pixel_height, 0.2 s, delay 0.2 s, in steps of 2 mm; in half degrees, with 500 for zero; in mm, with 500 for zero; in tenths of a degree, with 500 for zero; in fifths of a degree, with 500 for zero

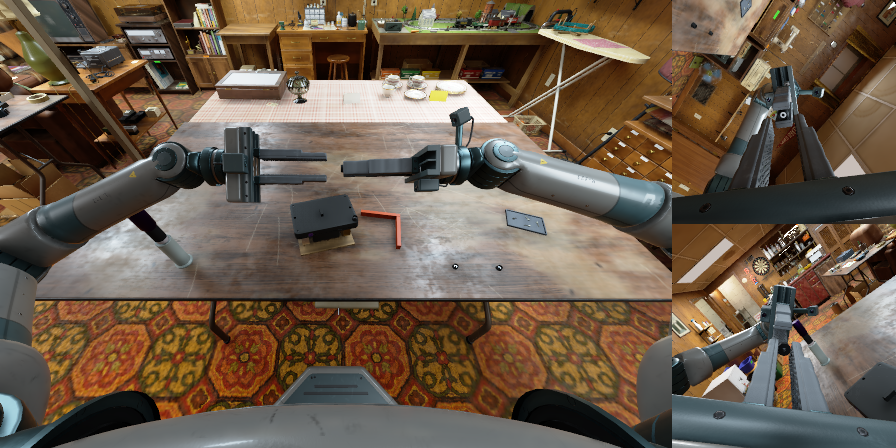R 25 253 344, -100 4 0, 3 71 70, 15. L -29 250 343, 100 0 -1, 1 -71 71, 27. Base. Head 0 50. Camera 1339, 0 77 64, 100 0 0

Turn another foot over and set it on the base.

R342166546500501505494 L319167545 B500500500 E500500
